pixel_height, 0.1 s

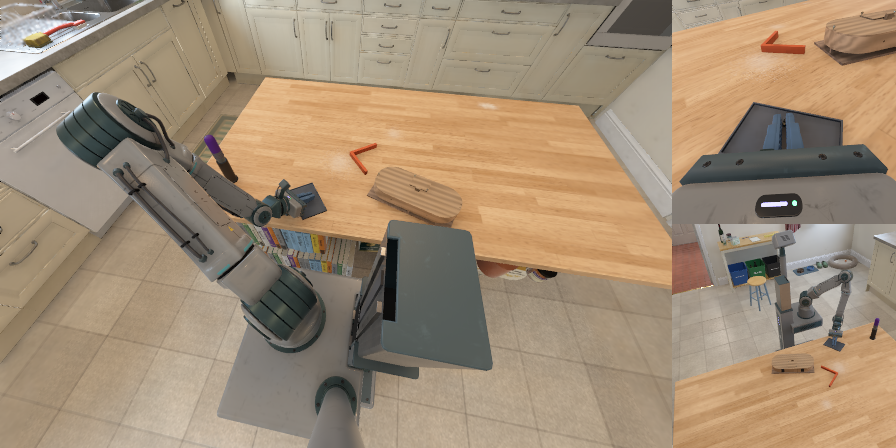R -96 651 527, 63 44 64, 71 0 -70, 6. Base. Head -80 58. Camera 668, 0 85 53, 100 0 0

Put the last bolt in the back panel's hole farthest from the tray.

R309195019499500500494 B500500500 E501500
